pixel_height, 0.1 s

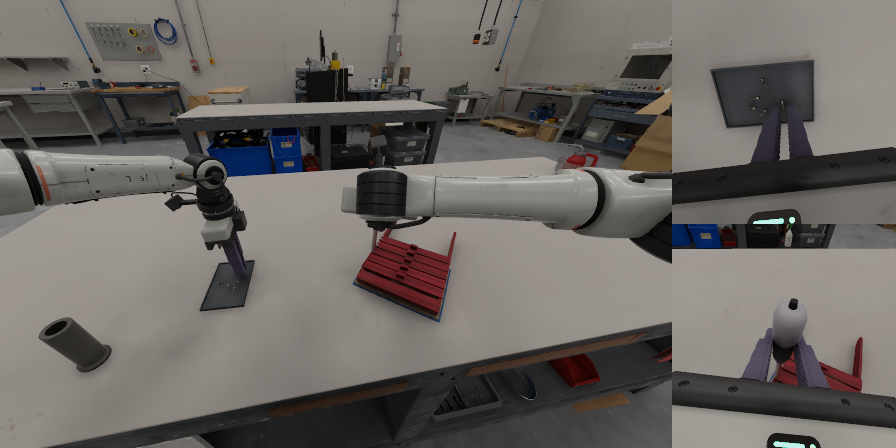R 102 276 462, 17 55 82, 98 0 -21, 29. L -246 422 407, 2 100 0, -18 0 98, 11. Base. Camera 450, 0 57 82, 100 0 0

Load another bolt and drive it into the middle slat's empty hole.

R377207173500500500490 L239267028 B500500500
